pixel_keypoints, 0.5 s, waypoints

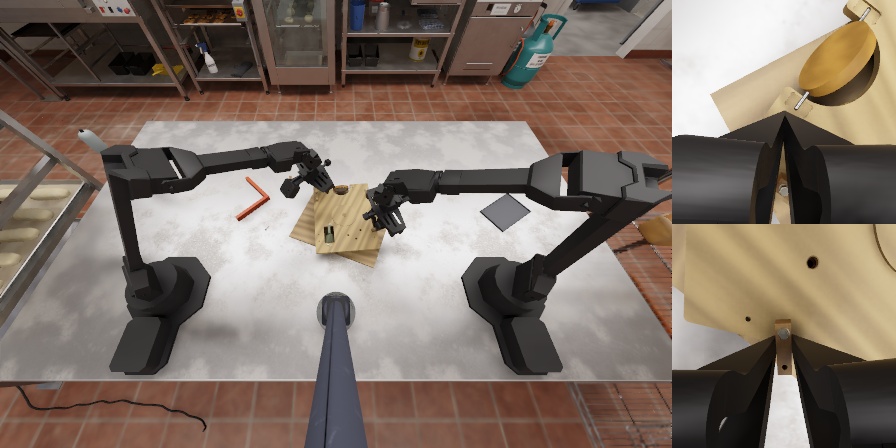R 129 11 691, -2 52 85, -39 -79 47, 8. L -38 -128 770, 27 29 92, 61 68 -40, 0. Head 0 60. Camera 1412, 0 -50 -87

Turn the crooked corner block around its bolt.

R549469500542507503539500497 L475416500491447497485440503
